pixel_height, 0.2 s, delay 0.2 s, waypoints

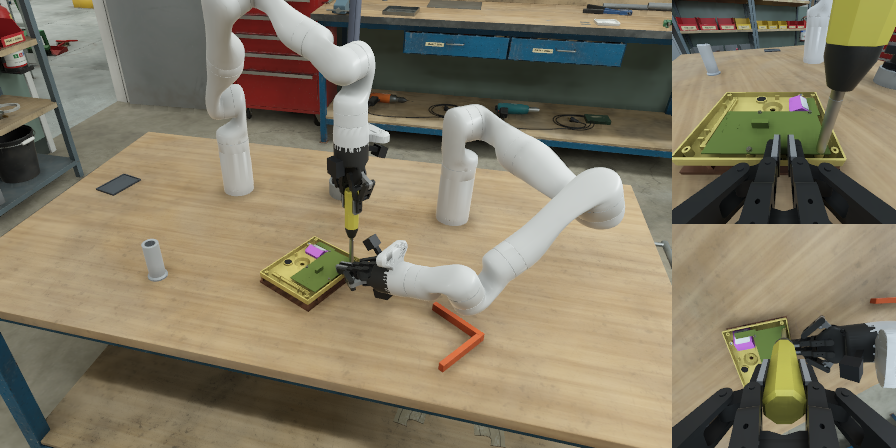R 30 604 1001, 2 100 0, 61 -1 -79, 30. L 18 762 956, -73 30 61, 65 1 76, 8. Camera 812, -1 55 83, 100 1 0

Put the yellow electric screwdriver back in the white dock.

R350191230500500500491 L346269046499500498501
